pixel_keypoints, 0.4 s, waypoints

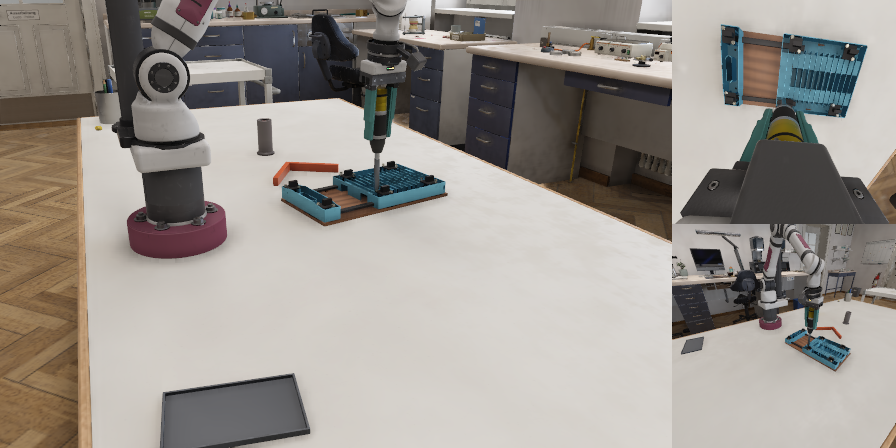R 82 -180 1154, -6 89 45, 82 -22 53, 33. Camera 1186, 0 -93 -38

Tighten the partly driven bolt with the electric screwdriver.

R546274503536366510545365495
